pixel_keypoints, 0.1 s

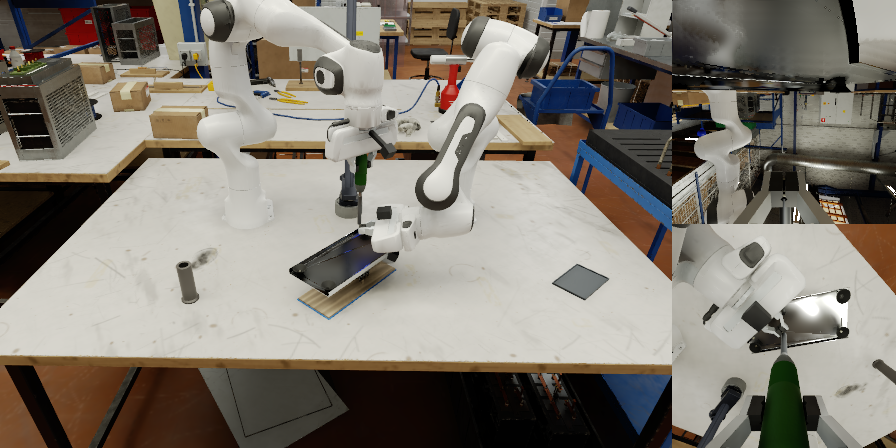R 63 -147 1123, 0 86 51, -80 30 -51, 31. L 75 12 1217, -96 9 27, -19 49 -85, 2. Camera 805, 0 -86 -51

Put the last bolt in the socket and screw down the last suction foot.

R527340501531407500519413502 L571499500526507503527503497
